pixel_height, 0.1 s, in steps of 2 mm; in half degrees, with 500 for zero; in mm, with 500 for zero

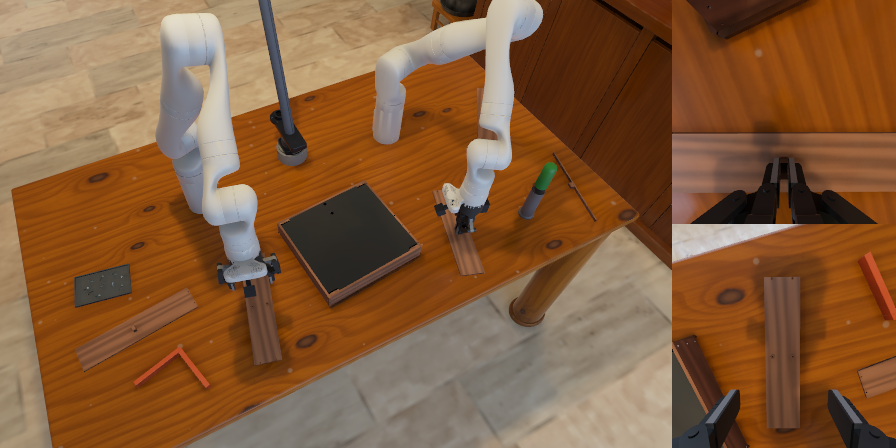R -200 1058 576, 0 100 0, -98 0 -21, 85. L 372 1173 823, -1 100 1, -15 -1 99, 7. Camera 1966, 0 82 58, 100 -1 0

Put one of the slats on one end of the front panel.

L460224400500500500493
